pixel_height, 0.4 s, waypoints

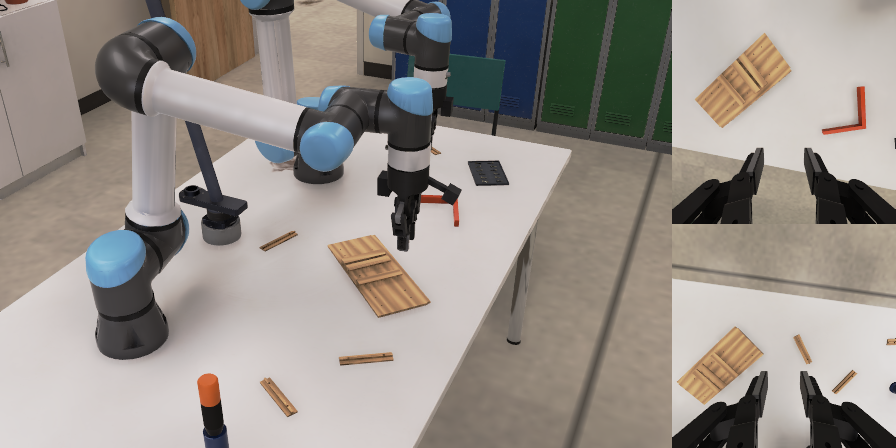R 120 738 1176, 1 100 0, -34 0 -94, 36. L 196 736 1557, -3 100 -5, 29 5 96, 44. Camera 1013, -1 52 85, 100 2 0

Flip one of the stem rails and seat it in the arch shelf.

R392241189500462499500 L372170204487450516500
